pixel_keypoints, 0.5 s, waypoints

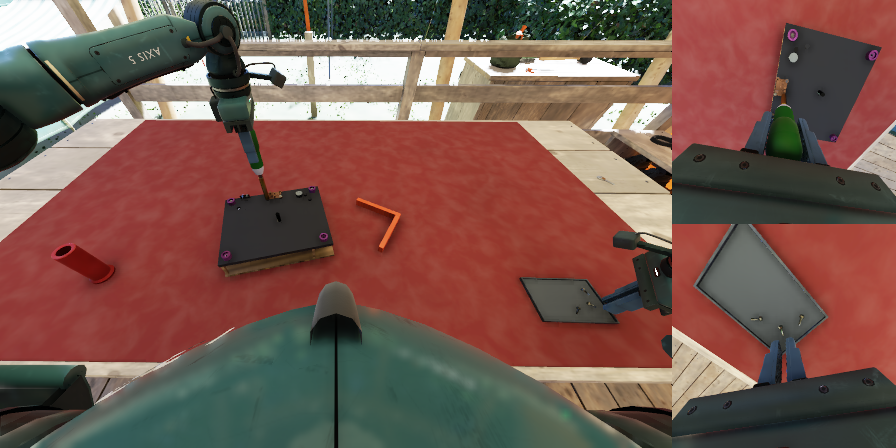R 549 158 443, 0 64 77, 54 -64 54, 8. L -185 -161 498, 1 65 76, 20 74 -64, 34. Base. Head 0 50. Camera 475, 0 -64 -77

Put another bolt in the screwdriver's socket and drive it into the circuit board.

R846576500776629496774607503 L397298485415392510416384467 B500499500 E500500
